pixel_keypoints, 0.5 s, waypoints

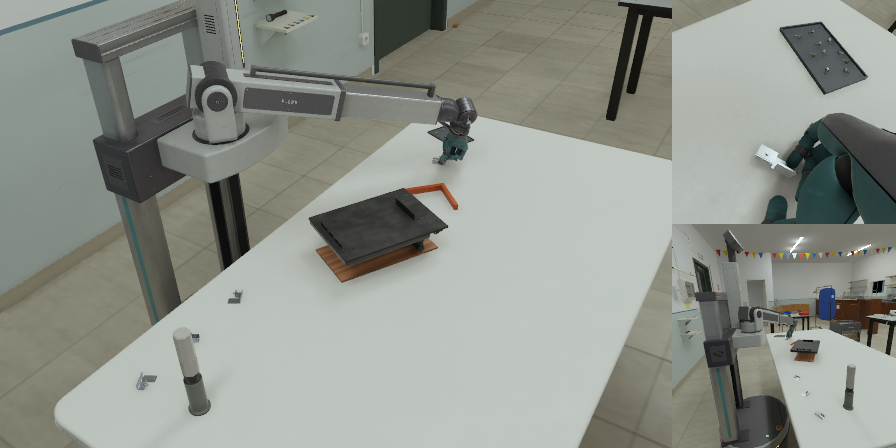R 357 -200 2181, -34 88 33, 36 -20 91, 15, tips 17 24 104, 17 71 105, 7 36 87, -9 31 78, -18 32 70. Base. Camera 1103, -4 -82 -57

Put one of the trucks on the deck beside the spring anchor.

R613352494603404499605402495t500505500i501492499m500500499r500500500l500500500 B500500500
